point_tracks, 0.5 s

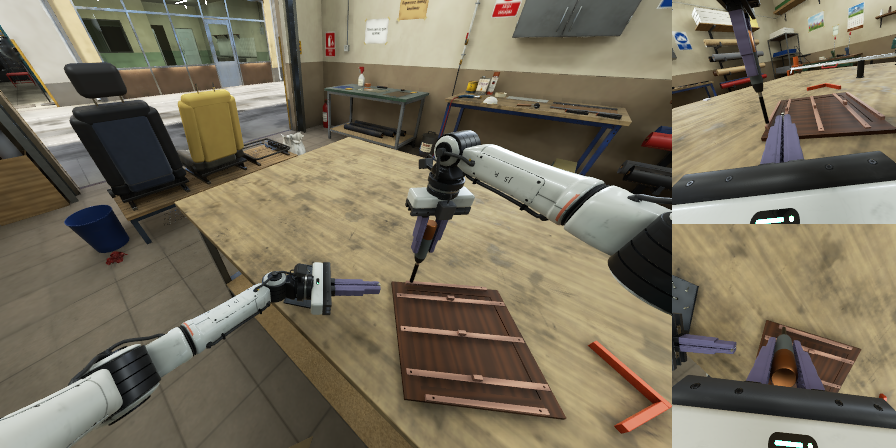R 227 60 586, 0 78 63, 100 -3 4, 30. L 103 169 592, 100 4 9, 4 64 -77, 2. Base. Camera 1339, 0 -78 -62
0: (434.9, 208.1, 0.510)
1: (412.5, 246.1, 0.584)
2: (431.4, 245.4, 0.587)
10: (328.6, 286.1, 0.581)
11: (374.6, 290.3, 0.584)
12: (373.2, 283.3, 0.601)
base: (0.000, 0.000, 0.000)

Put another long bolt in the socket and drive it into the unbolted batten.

0: (434.9, 208.1, 0.510)
1: (418.2, 246.0, 0.585)
2: (425.8, 245.7, 0.586)
10: (335.2, 285.3, 0.579)
11: (381.5, 288.6, 0.581)
12: (379.9, 282.2, 0.597)
